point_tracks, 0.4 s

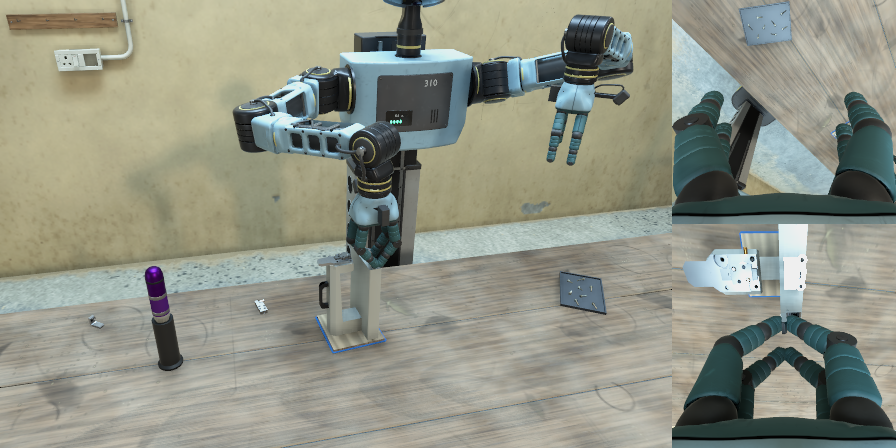R 70 61 961, 2 88 48, 95 -17 27, 0, tips 19 -7 130, 19 8 131, -19 6 130, -19 -4 130. L 471 -157 1053, 0 89 46, -46 41 -79, 112, tips 19 66 131, 19 -66 131, -19 -66 131, -19 66 131. Base. Camera 709, 0 -89 -46
0: (373.1, 197.7, 0.904)
1: (367.2, 256.4, 0.959)
2: (377.1, 254.4, 0.964)
3: (0.019, -0.007, 0.130)
4: (0.019, 0.008, 0.131)
5: (-0.019, 0.006, 0.130)
6: (-0.019, -0.004, 0.130)
10: (576.7, 87.8, 0.998)
11: (560.2, 156.5, 1.001)
12: (567.1, 137.8, 1.105)
13: (0.019, 0.066, 0.131)
14: (0.019, -0.066, 0.131)
15: (-0.019, -0.066, 0.131)
16: (-0.019, 0.066, 0.131)
base: (0.000, 0.000, 0.000)

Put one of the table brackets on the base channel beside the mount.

0: (378.3, 208.4, 0.891)
1: (368.0, 261.2, 0.961)
2: (377.8, 259.1, 0.966)
3: (0.019, 0.015, 0.118)
4: (0.019, -0.025, 0.108)
5: (-0.019, -0.023, 0.110)
6: (-0.019, 0.026, 0.108)
10: (576.8, 87.9, 0.998)
11: (560.3, 156.6, 1.001)
12: (567.2, 137.9, 1.105)
